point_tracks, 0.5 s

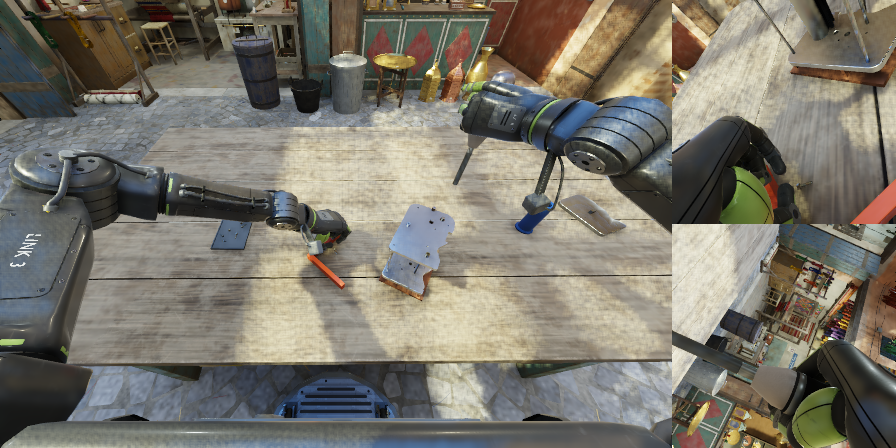R 271 -205 454, 32 -48 81, -94 -26 21, 0, tips 15 41 122, 21 47 124, 5 48 122, -12 47 122, -27 88 110. L -5 58 665, 5 62 78, -85 44 -30, 2, tips 17 -34 107, 18 -60 108, 7 -43 74, -10 -40 66, -21 -39 60. Base. Head 0 50. Camera 573, 0 -64 -77
0: (491.0, 124.9, 0.356)
1: (483.2, 116.5, 0.452)
2: (472.0, 114.7, 0.456)
3: (0.015, 0.041, 0.122)
4: (0.021, 0.047, 0.124)
5: (0.005, 0.048, 0.122)
6: (-0.012, 0.047, 0.122)
7: (-0.027, 0.088, 0.110)
10: (330.7, 216.1, 0.571)
11: (329.9, 245.6, 0.662)
12: (336.7, 241.9, 0.669)
13: (0.017, -0.034, 0.107)
14: (0.018, -0.060, 0.108)
15: (0.007, -0.043, 0.074)
16: (-0.010, -0.040, 0.066)
17: (-0.021, -0.039, 0.060)
base: (0.000, 0.000, 0.000)
head: (0.001, 0.872)

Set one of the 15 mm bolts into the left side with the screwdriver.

0: (491.3, 124.3, 0.355)
1: (483.3, 116.3, 0.451)
2: (472.1, 114.5, 0.456)
3: (0.024, 0.064, 0.112)
4: (0.018, 0.024, 0.110)
5: (0.005, 0.046, 0.121)
7: (-0.027, 0.088, 0.109)
10: (330.9, 222.2, 0.583)
11: (330.6, 249.9, 0.675)
12: (337.2, 247.3, 0.679)
13: (0.017, -0.036, 0.106)
14: (0.018, -0.058, 0.107)
15: (0.007, -0.043, 0.069)
16: (-0.010, -0.041, 0.061)
17: (-0.021, -0.040, 0.055)
